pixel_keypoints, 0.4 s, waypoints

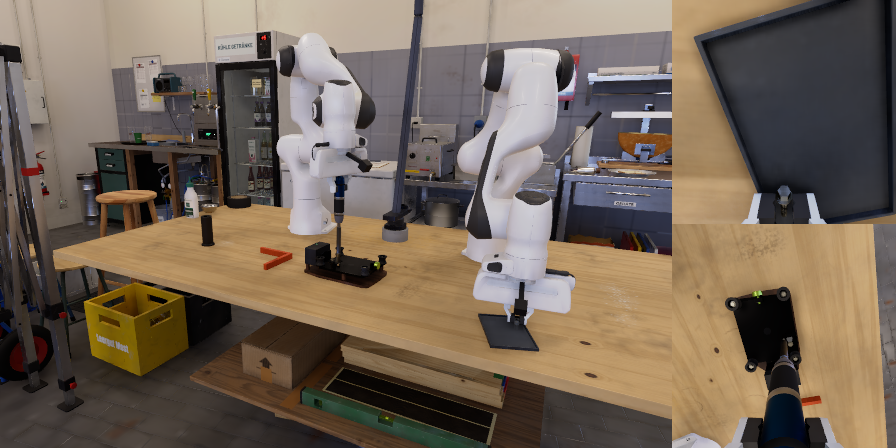R 10 -103 1201, 1 97 24, -68 18 -71, 29. L 413 213 977, -1 97 25, -92 -10 37, 11. Camera 1229, 0 -97 -25

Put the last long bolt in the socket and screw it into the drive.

R502381501505445492500446510 L682561502671634500680637504
